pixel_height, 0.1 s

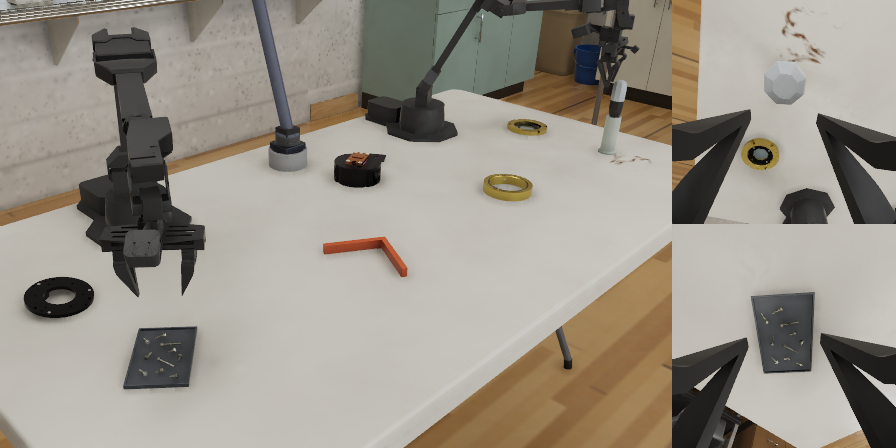R -263 599 950, 0 100 -1, 100 0 8, 66. L 737 504 1883, 1 100 0, -51 0 -86, 60. Camera 703, 1 45 89, 100 -2 0

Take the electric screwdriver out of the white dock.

R159289104500500500499 L608080196500501501501
